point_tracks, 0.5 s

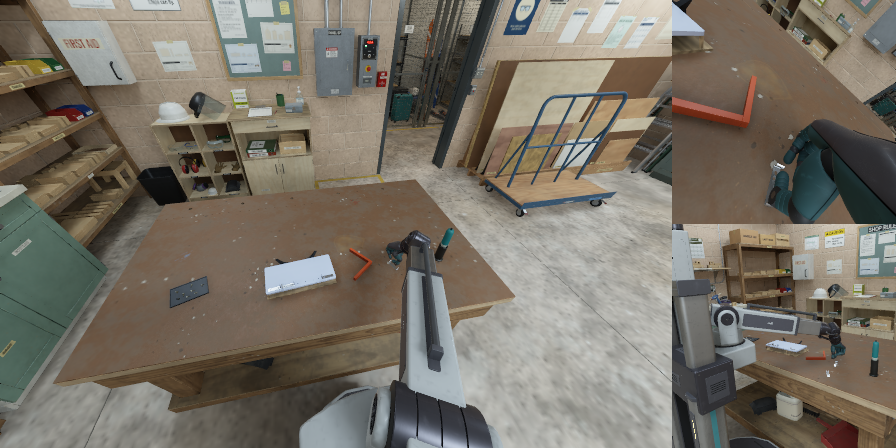R 265 174 1055, 0 82 57, -34 -54 77, 0, tips 17 34 104, 18 61 104, 6 36 86, -9 32 78, -18 32 71. Base. Camera 872, 0 -74 -67
0: (395.0, 240.1, 0.986)
1: (392.3, 261.3, 1.047)
2: (390.1, 258.5, 1.063)
3: (0.017, 0.034, 0.104)
4: (0.018, 0.061, 0.104)
5: (0.006, 0.036, 0.086)
6: (-0.009, 0.032, 0.078)
7: (-0.018, 0.032, 0.071)
base: (0.000, 0.000, 0.000)

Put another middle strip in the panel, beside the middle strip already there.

0: (394.2, 240.7, 0.993)
1: (391.1, 259.5, 1.066)
2: (388.2, 256.7, 1.079)
7: (-0.018, 0.033, 0.070)
